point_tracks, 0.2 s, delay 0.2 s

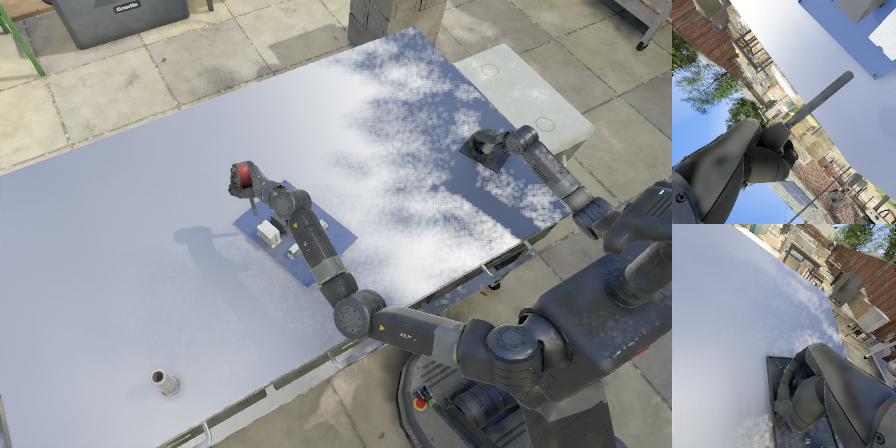R 471 -236 1598, -14 48 86, -37 -83 41, 0, tips 18 38 106, 19 52 108, 6 43 74, -10 40 66, -21 39 59. L -293 -102 1222, -99 7 10, -2 74 -67, 0, tips 35 -62 103, 20 -36 71, 5 -34 71, -9 -30 67, -21 -29 65. Base. Camera 1244, 4 -50 -87
0: (488.5, 130.5, 1.494)
1: (475.0, 155.8, 1.594)
2: (472.1, 151.3, 1.602)
3: (0.018, 0.038, 0.106)
4: (0.019, 0.052, 0.108)
5: (0.006, 0.043, 0.074)
6: (-0.010, 0.040, 0.066)
7: (-0.021, 0.039, 0.059)
10: (267.5, 180.4, 1.210)
11: (221.6, 186.5, 1.215)
12: (223.0, 181.3, 1.228)
13: (0.035, -0.062, 0.103)
14: (0.020, -0.036, 0.071)
15: (0.005, -0.034, 0.071)
16: (-0.009, -0.030, 0.067)
17: (-0.021, -0.029, 0.065)
base: (0.000, 0.000, 0.000)

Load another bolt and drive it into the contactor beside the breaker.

0: (488.1, 131.0, 1.496)
1: (474.7, 156.3, 1.595)
2: (471.8, 151.8, 1.604)
3: (0.019, 0.041, 0.104)
4: (0.020, 0.048, 0.106)
5: (0.007, 0.043, 0.071)
6: (-0.010, 0.040, 0.063)
7: (-0.021, 0.039, 0.057)
10: (267.5, 180.1, 1.209)
11: (221.7, 186.4, 1.215)
12: (223.1, 181.2, 1.228)
13: (0.034, -0.065, 0.102)
14: (0.021, -0.043, 0.057)
15: (0.005, -0.045, 0.056)
16: (-0.011, -0.040, 0.051)
17: (-0.023, -0.041, 0.047)
